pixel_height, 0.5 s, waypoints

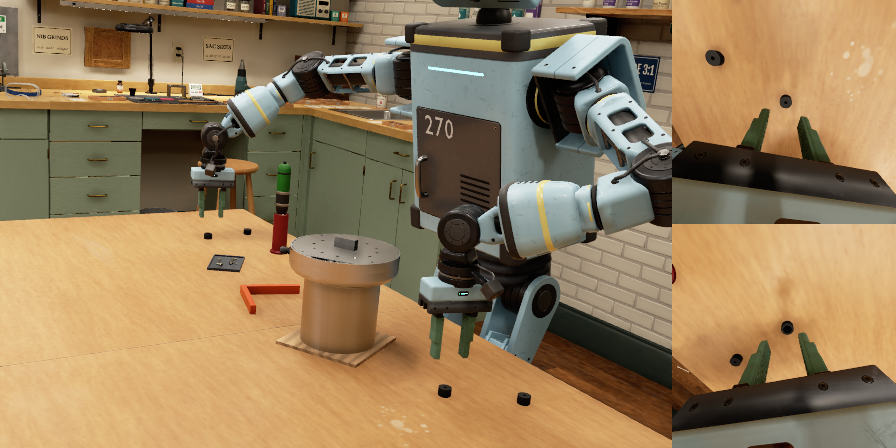R -297 499 2063, 1 100 0, -96 1 -29, 40. L 229 492 1206, 1 100 0, -96 1 -28, 40. Base. Camera 572, 2 24 97, 100 -8 0

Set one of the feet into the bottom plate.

R210212073500500500500 L448353073500500500500
